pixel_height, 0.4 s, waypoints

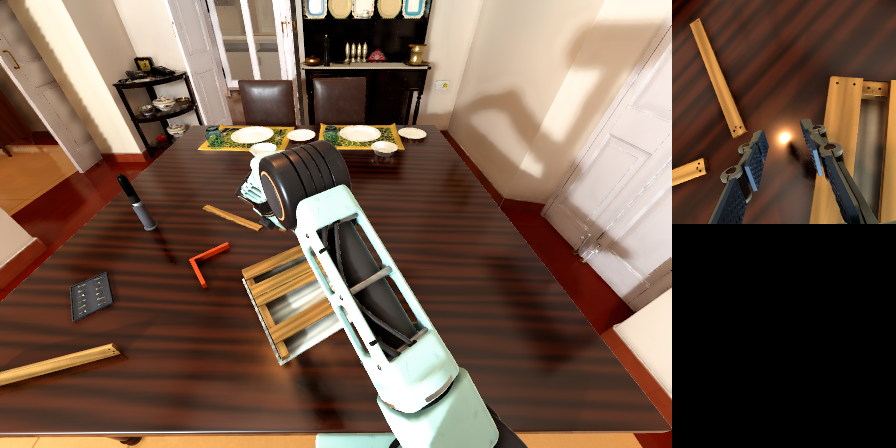R -149 599 666, 18 87 46, 83 11 -54, 45. Base. Camera 690, 0 66 76, 100 0 0

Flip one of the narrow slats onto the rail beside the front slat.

R277216091531475470500
